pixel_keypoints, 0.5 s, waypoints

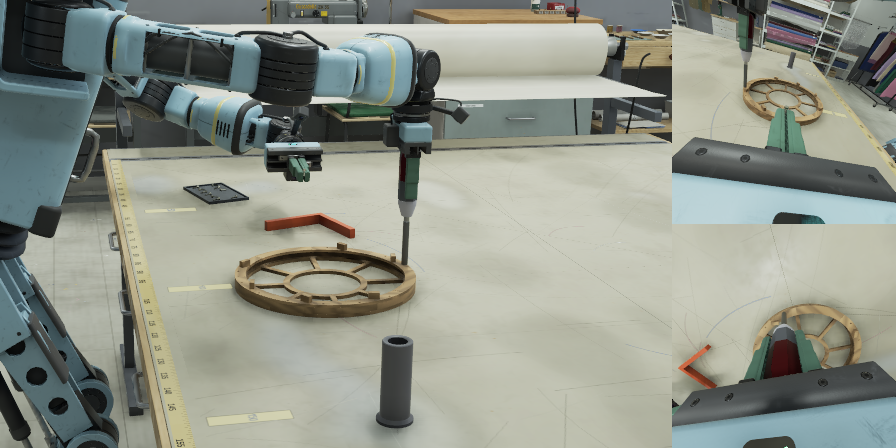R 125 -61 1875, -2 96 28, 17 28 -95, 32. L -64 -95 2102, 23 41 -88, -97 3 -24, 2. Base. Camera 620, 2 -96 -28

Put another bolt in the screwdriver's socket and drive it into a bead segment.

R574348500569448492572453508 L457399492465432492474431491
